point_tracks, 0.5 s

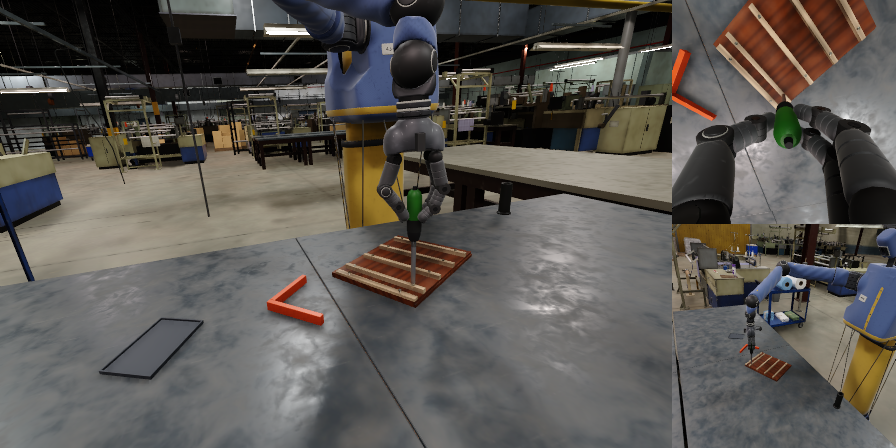R 154 -26 633, 8 94 33, 100 -9 2, 16, tips 0 -20 176, 15 21 178, -15 14 177. Base. Camera 374, -6 -95 -31
0: (412.5, 148.5, 0.593)
1: (403.7, 210.7, 0.632)
2: (421.4, 209.1, 0.633)
3: (0.000, -0.020, 0.176)
4: (0.015, 0.021, 0.178)
5: (-0.015, 0.014, 0.177)
base: (0.000, 0.000, 0.000)

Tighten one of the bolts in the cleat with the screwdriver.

0: (412.6, 145.3, 0.591)
1: (407.5, 207.6, 0.630)
2: (417.8, 206.6, 0.631)
3: (0.000, 0.003, 0.166)
4: (0.015, -0.004, 0.167)
5: (-0.015, 0.001, 0.172)
